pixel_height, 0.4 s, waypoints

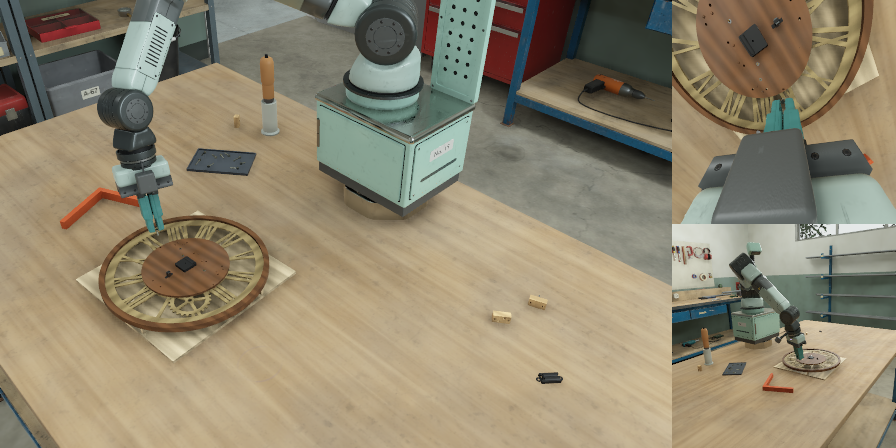R -334 718 913, 12 97 -22, -89 1 -47, 6. Camera 791, 1 62 79, 100 -2 0

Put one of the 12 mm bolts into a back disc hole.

R156231059496497498494
